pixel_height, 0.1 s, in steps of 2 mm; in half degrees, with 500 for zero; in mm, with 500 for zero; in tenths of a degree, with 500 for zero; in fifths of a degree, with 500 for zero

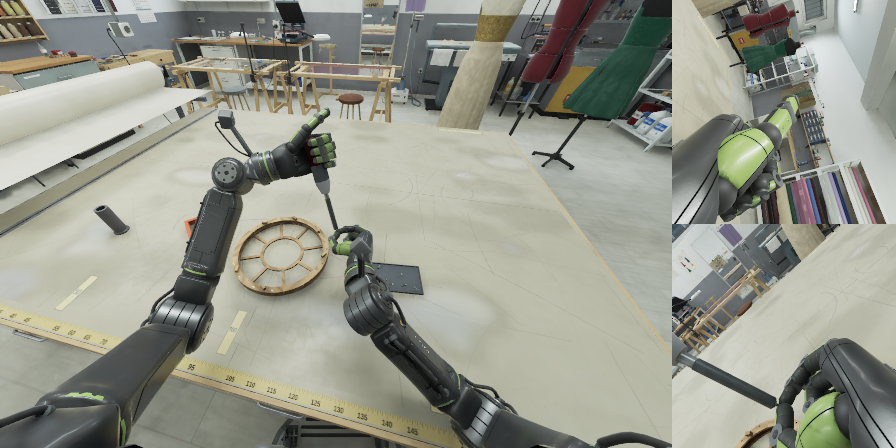R -1 401 370, -66 26 70, 74 7 67, 0, tips 17 41 105, 19 53 107, 6 45 62, -10 43 56, -22 42 51. L 7 188 409, 87 -35 -36, -44 -16 -89, 0, tips 65 -95 79, 23 -33 65, 5 -31 66, -11 -31 67, -29 -45 76. Base. Head 0 45. Camera 1365, 0 71 70, 100 0 0

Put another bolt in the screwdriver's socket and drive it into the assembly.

R334231482500500500501t500505497i501495497r500500500l501500500 L338139589500500500500t499499500i500497495m500495494r499497495l500500498 B500500500
